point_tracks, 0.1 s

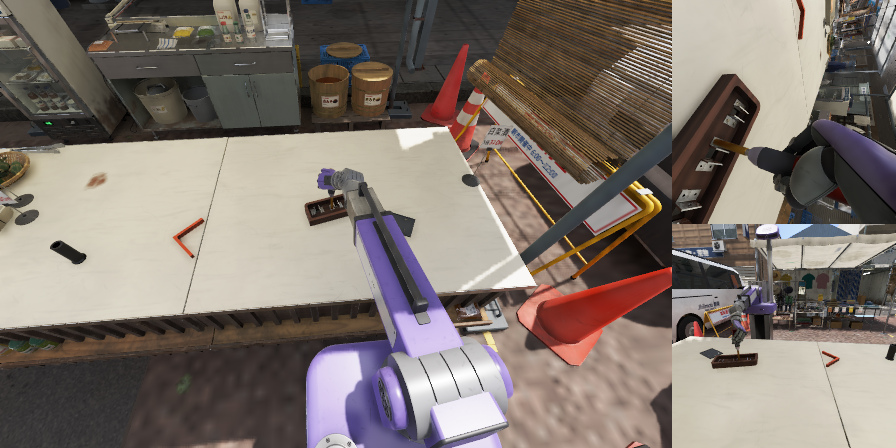R -15 -158 1038, 23 -14 96, -97 -9 22, 4, tips 13 39 120, 21 64 123, 4 52 119, -12 57 120, -27 58 108. Base. Head -5 54. Camera 1653, 0 -59 -81
0: (322.7, 183.0, 0.922)
1: (334.1, 183.5, 1.035)
2: (328.2, 183.2, 1.041)
3: (0.013, 0.039, 0.120)
4: (0.021, 0.064, 0.123)
5: (0.004, 0.052, 0.119)
6: (-0.012, 0.057, 0.120)
7: (-0.027, 0.058, 0.108)
base: (0.000, 0.000, 0.000)
head: (-0.088, 0.942)

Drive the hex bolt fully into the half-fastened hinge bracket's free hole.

0: (323.3, 182.9, 0.925)
1: (333.9, 183.8, 1.039)
2: (329.0, 183.6, 1.044)
3: (0.019, 0.064, 0.106)
4: (0.020, 0.045, 0.118)
5: (0.004, 0.053, 0.119)
7: (-0.027, 0.059, 0.108)
